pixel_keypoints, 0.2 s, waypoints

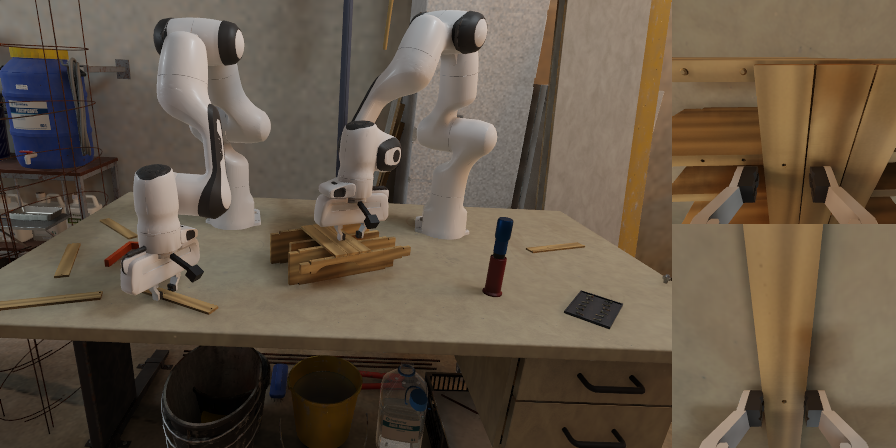R -394 153 1005, -5 94 33, -42 29 -86, 31. L 38 27 1131, -7 94 32, -89 9 -45, 39. Camera 515, 5 -94 -33

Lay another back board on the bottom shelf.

R325514493333584481326589507 L518435491505505491524501492
